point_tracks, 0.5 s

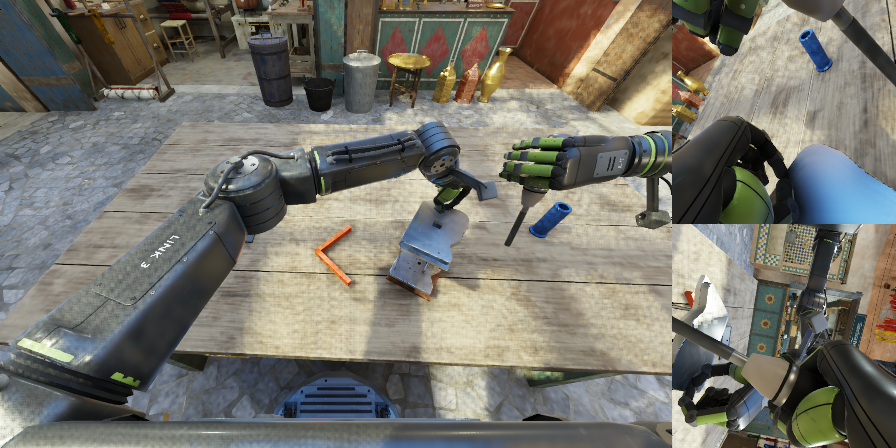R 316 -97 436, -54 -23 81, -83 32 -46, 0, tips 15 42 123, 21 49 125, 4 45 122, -12 47 122, -27 50 109. L 260 -36 562, 4 62 78, -85 44 -31, 0, tips 18 -38 105, 19 -54 107, 7 -44 66, -10 -42 59, -22 -40 54. Base. Head 0 50. Camera 563, 0 -64 -77
0: (603.2, 174.2, 0.339)
1: (510.5, 169.0, 0.440)
2: (505.1, 171.4, 0.431)
3: (0.015, 0.042, 0.123)
4: (0.021, 0.049, 0.125)
5: (0.004, 0.045, 0.122)
6: (-0.012, 0.047, 0.122)
7: (-0.027, 0.050, 0.109)
10: (465.1, 166.5, 0.469)
11: (442.4, 209.4, 0.559)
12: (448.4, 205.9, 0.566)
13: (0.018, -0.038, 0.105)
14: (0.019, -0.054, 0.107)
15: (0.007, -0.044, 0.066)
16: (-0.010, -0.042, 0.059)
17: (-0.022, -0.040, 0.054)
base: (0.000, 0.000, 0.000)
head: (0.001, 0.872)

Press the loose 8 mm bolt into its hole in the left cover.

0: (603.8, 173.7, 0.338)
1: (510.8, 168.9, 0.440)
2: (505.4, 171.3, 0.430)
3: (0.024, 0.066, 0.112)
4: (0.018, 0.022, 0.110)
5: (0.005, 0.044, 0.121)
7: (-0.028, 0.050, 0.109)
10: (464.3, 166.6, 0.469)
11: (441.8, 209.5, 0.560)
12: (447.8, 205.9, 0.566)
13: (0.018, -0.041, 0.104)
14: (0.019, -0.050, 0.106)
16: (-0.010, -0.042, 0.058)
17: (-0.022, -0.041, 0.053)
